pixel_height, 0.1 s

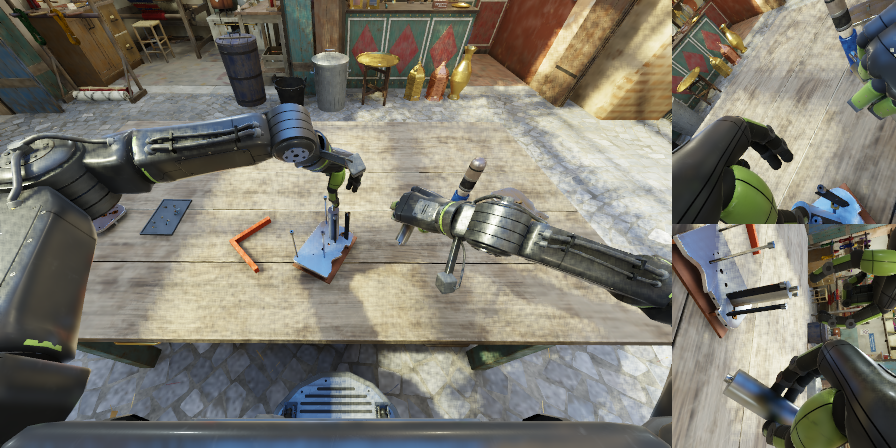R 171 413 359, 24 79 56, -87 -9 49, 22, tips 16 26 124, 24 63 126, 6 63 125, -10 43 56, -22 42 51. L 18 373 401, 5 100 1, -59 4 -80, 46, tips 15 -16 124, 23 -77 125, 6 -78 126, -10 -40 66, -21 -39 60. Base. Head 0 50. Camera 566, 0 77 64, 100 0 0

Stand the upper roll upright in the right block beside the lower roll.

R406218152516497492485t501522493i498489497m500491496r500500500l500500501 L355190205500481501499t500500500i500500500m500500500r500500500l500500500 B500500500
